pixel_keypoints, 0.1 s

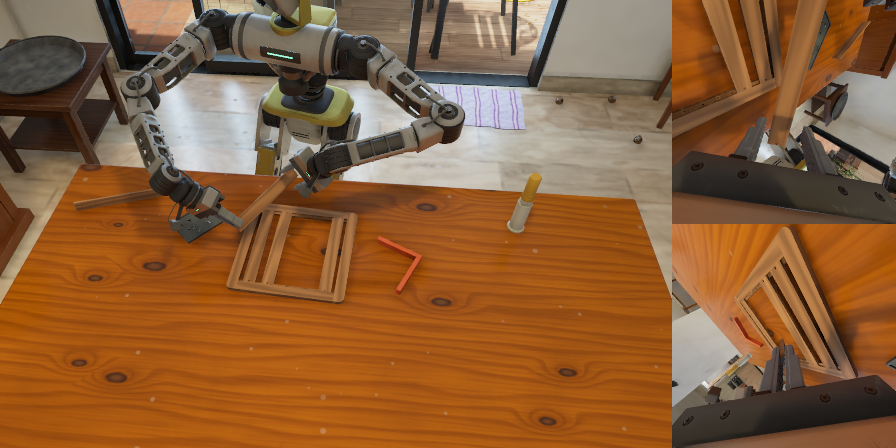R -258 -3 1378, 74 50 45, -59 15 80, 5. L -121 -125 1443, -60 16 79, -59 -76 -29, 48. Base. Camera 1171, 0 -64 -77

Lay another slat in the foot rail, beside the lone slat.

R361461500402496502399498498 L480414501 B500500500
